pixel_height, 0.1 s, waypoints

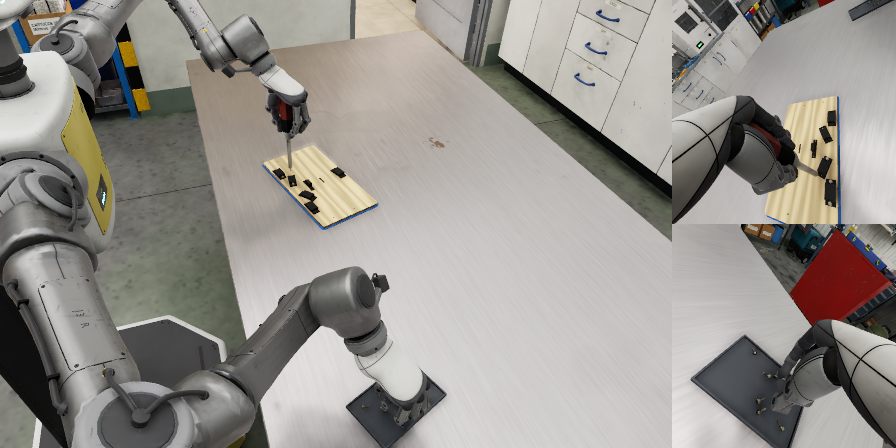R 100 762 402, -2 100 3, 75 3 -66, 0, tips 18 39 122, 19 63 124, 7 47 80, -11 43 71. L -118 641 1049, -2 100 1, -92 -3 38, 19, tips 15 -30 133, 26 -65 135, 8 -67 134, -11 -46 60. Base. Camera 794, 0 67 74, 100 0 0

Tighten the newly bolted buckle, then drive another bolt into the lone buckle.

R396406027500508496501t500500500i500500500m500500500r500500500 L287128154500500500485t491472490i498514495m499510496r500501501 B500499500
